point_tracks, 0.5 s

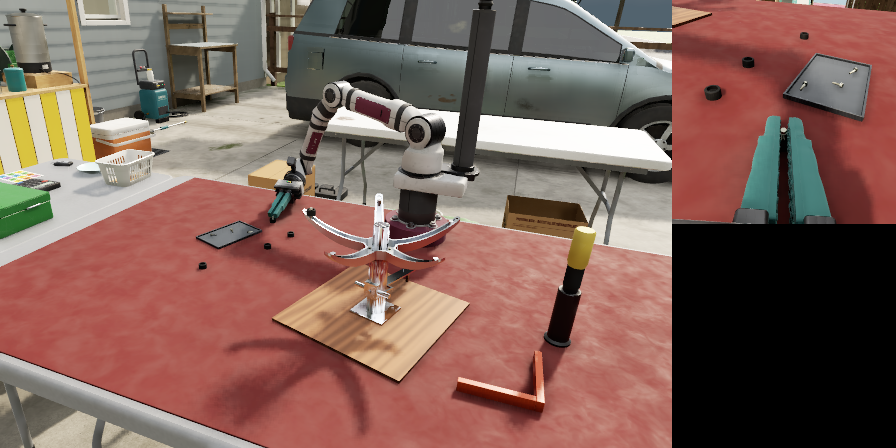R -179 -31 1384, -30 64 -71, -95 -13 29, 6. Camera 557, 3 -92 -40
0: (288.5, 187.8, 1.470)
1: (277.2, 212.6, 1.381)
2: (268.9, 211.5, 1.388)

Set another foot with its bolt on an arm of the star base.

0: (288.5, 187.5, 1.469)
1: (279.5, 212.6, 1.378)
2: (266.5, 210.9, 1.390)
